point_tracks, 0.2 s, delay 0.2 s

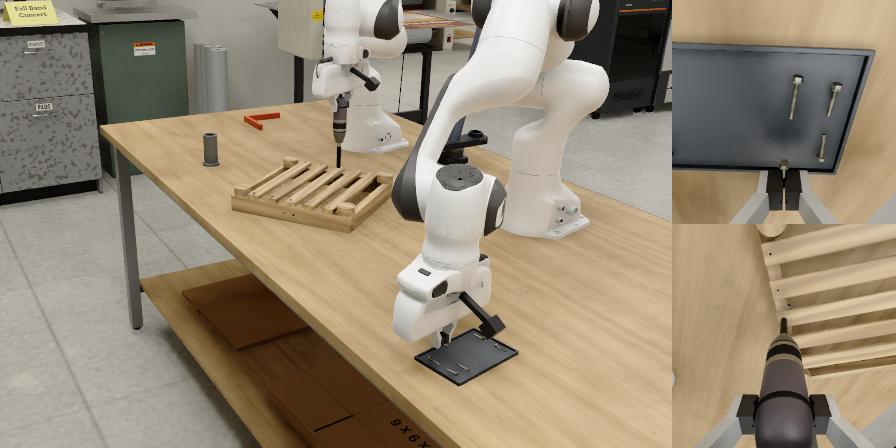R 11 -302 1872, -2 92 38, -58 30 -76, 35. L 170 184 1197, -4 91 41, -74 25 -62, 2. Camera 658, 3 -92 -38
0: (340.6, 56.0, 1.825)
1: (345.5, 101.9, 1.892)
2: (333.2, 105.8, 1.851)
10: (447.4, 271.2, 1.147)
11: (435.6, 338.9, 1.190)
12: (444.3, 334.3, 1.203)

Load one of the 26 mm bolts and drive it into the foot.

0: (340.7, 57.1, 1.828)
1: (341.6, 104.1, 1.881)
2: (337.1, 105.5, 1.866)
10: (443.2, 238.2, 1.171)
11: (425.2, 295.7, 1.239)
12: (428.3, 288.4, 1.254)
